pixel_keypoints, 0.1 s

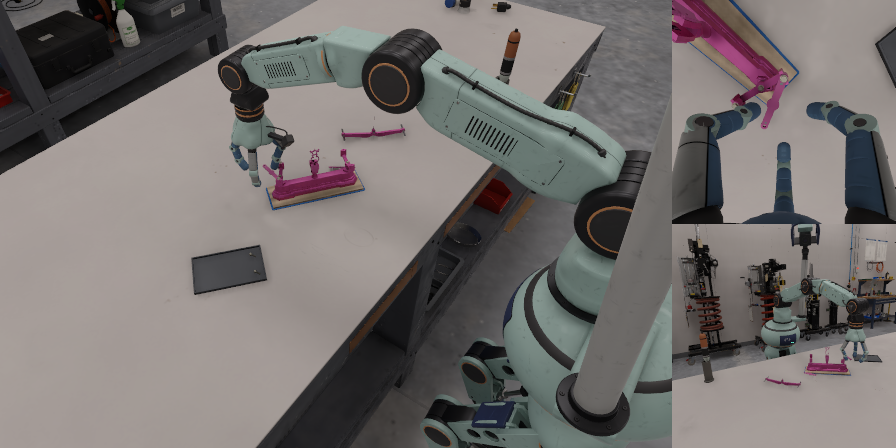R -177 -123 1152, 0 69 72, -86 37 -35, 60, tips 0 -38 147, 33 19 146, -33 19 146. Base. Camera 836, -1 -69 -73

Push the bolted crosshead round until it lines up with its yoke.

R416354499439410500405429497t500500500i500500500m500500500 B500500500
